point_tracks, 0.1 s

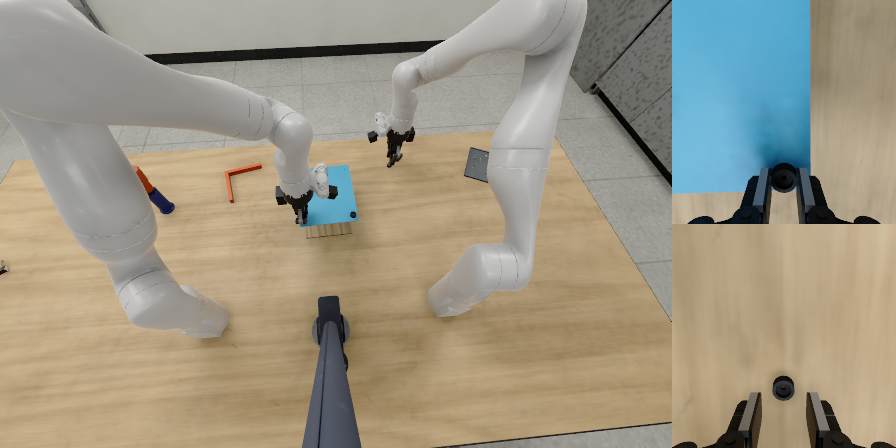R 198 -242 986, 0 47 88, -8 -88 47, 31. L -92 -26 766, 0 47 88, 9 88 -47, 17. Camera 807, 0 -47 -88
0: (397.2, 129.4, 0.880)
1: (391.7, 160.7, 0.974)
2: (389.2, 149.9, 0.998)
10: (296.6, 188.5, 0.660)
11: (302.2, 219.5, 0.757)
12: (301.8, 208.1, 0.775)

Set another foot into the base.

0: (397.2, 129.3, 0.880)
1: (391.7, 160.7, 0.974)
2: (389.2, 149.9, 0.998)
10: (296.3, 189.0, 0.661)
11: (302.0, 219.1, 0.759)
12: (301.6, 209.2, 0.774)
